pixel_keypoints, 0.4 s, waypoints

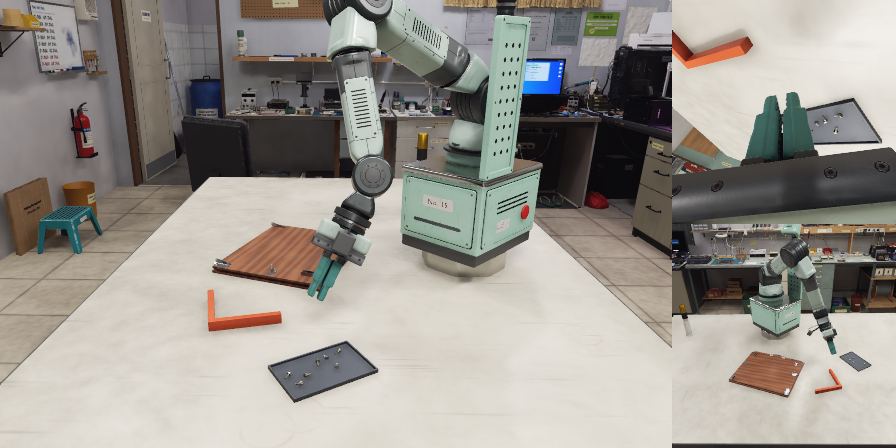R -33 119 906, -43 90 -2, 90 43 11, 8. Camera 487, 1 -94 -33

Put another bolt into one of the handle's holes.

R516525439484617465501628448
